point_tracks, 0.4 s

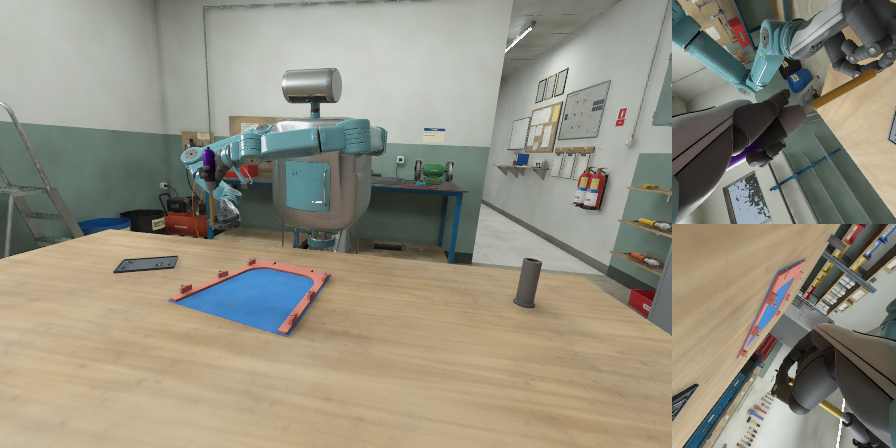R -382 9 939, -43 38 -82, 90 14 -41, 0, tips 18 40 106, 19 52 108, 7 45 63. L -427 -137 896, -91 37 -17, 25 20 -95, 0, tips 65 -96 79, 21 -29 74, 5 -27 62. Base. Camera 353, 4 -97 -24
0: (237.9, 212.5, 1.038)
1: (208.7, 225.5, 0.943)
2: (213.5, 226.4, 0.935)
3: (0.018, 0.040, 0.106)
4: (0.019, 0.052, 0.108)
5: (0.007, 0.045, 0.063)
10: (229.4, 162.7, 0.916)
11: (189.2, 176.8, 0.887)
12: (190.5, 176.4, 0.906)
13: (0.065, -0.096, 0.079)
14: (0.021, -0.029, 0.074)
15: (0.005, -0.027, 0.062)
base: (0.000, 0.000, 0.000)

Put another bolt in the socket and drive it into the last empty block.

0: (238.0, 212.3, 1.038)
1: (208.7, 225.3, 0.943)
2: (213.5, 226.2, 0.935)
3: (0.017, 0.045, 0.104)
4: (0.020, 0.046, 0.105)
5: (0.007, 0.044, 0.063)
10: (229.5, 162.1, 0.916)
11: (189.3, 176.3, 0.886)
12: (190.6, 176.0, 0.906)
13: (0.065, -0.095, 0.080)
14: (0.022, -0.030, 0.067)
15: (0.006, -0.032, 0.057)
